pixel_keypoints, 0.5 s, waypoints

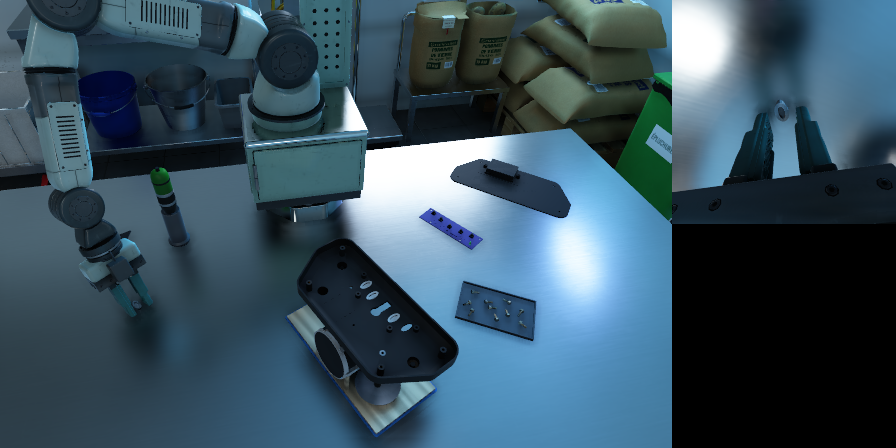R -388 156 895, 26 84 48, 66 -52 55, 25. Camera 1517, 2 -72 -69

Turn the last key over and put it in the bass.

R272542498296623504308610493
